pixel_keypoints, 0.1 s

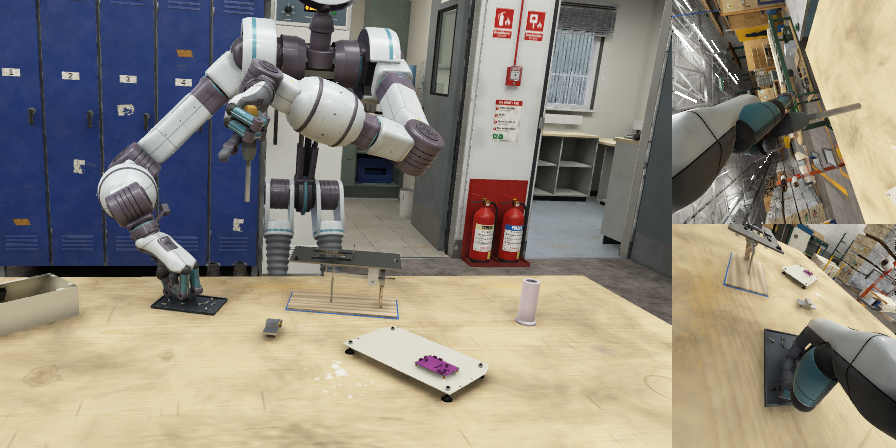R -360 180 1396, 0 94 33, 84 18 -51, 0, tips 24 50 133, 28 66 135, 9 56 79. L -127 -161 1170, 60 60 -53, 70 -8 71, 0, tips 85 -118 98, 31 -41 87, 8 -44 69. Base. Camera 532, 6 -97 -24

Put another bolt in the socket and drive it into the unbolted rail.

R342541499342610501350614499t500503499i500497499m500500500 L403329500438375500430375500t499500501i501499495m500496499
